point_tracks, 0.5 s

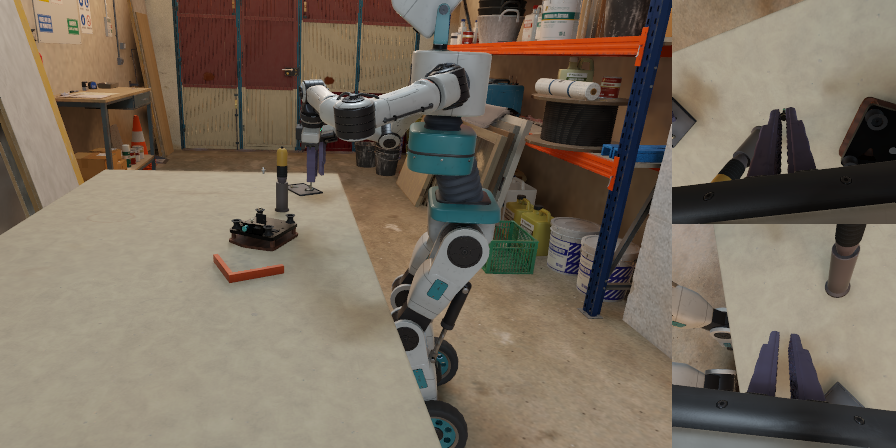R -62 -180 1719, 0 94 -34, -93 12 34, 13. L -73 -141 1477, -5 82 56, -5 56 -83, 7. Base. Camera 491, 4 -95 -32
0: (317.4, 140.1, 1.760)
1: (321.4, 170.0, 1.713)
2: (312.7, 171.6, 1.724)
10: (311.0, 138.3, 1.409)
11: (309.8, 177.8, 1.466)
12: (310.7, 173.4, 1.488)
base: (0.000, 0.000, 0.000)

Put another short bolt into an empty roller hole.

0: (306.9, 135.7, 1.818)
1: (309.4, 168.8, 1.817)
2: (303.0, 168.7, 1.839)
10: (302.6, 144.3, 1.340)
11: (294.2, 186.9, 1.375)
12: (295.5, 184.8, 1.394)
